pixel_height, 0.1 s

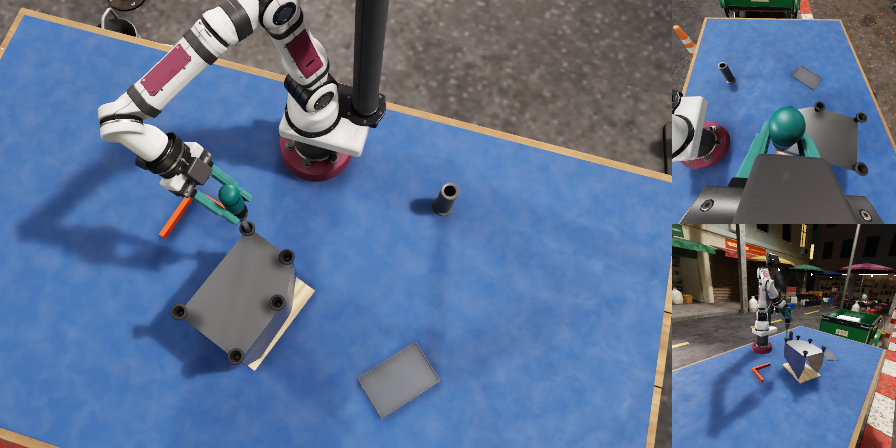R -178 970 338, 58 76 -27, -42 0 -91, 34. Camera 1307, -1 95 30, 100 1 0

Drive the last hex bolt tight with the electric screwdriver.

R237206334500500500490
